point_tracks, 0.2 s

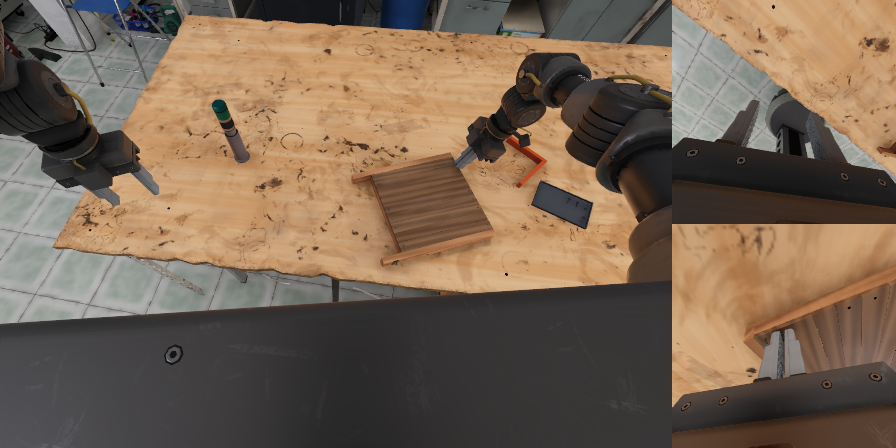R 358 -175 825, -29 44 85, 7 90 -44, 4. L -373 -58 531, 0 44 90, 95 -29 15, 60. Base. Camera 721, 0 -44 -90
0: (492.1, 132.0, 0.723)
1: (459.2, 158.2, 0.830)
2: (461.4, 165.1, 0.819)
10: (80.9, 147.7, 0.423)
11: (154.7, 185.7, 0.537)
12: (109.2, 197.7, 0.525)
base: (0.000, 0.000, 0.000)

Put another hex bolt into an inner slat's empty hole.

0: (495.4, 133.3, 0.728)
1: (459.7, 159.1, 0.831)
2: (461.5, 164.7, 0.822)
10: (80.7, 147.5, 0.424)
11: (154.6, 185.6, 0.537)
12: (109.1, 197.5, 0.526)
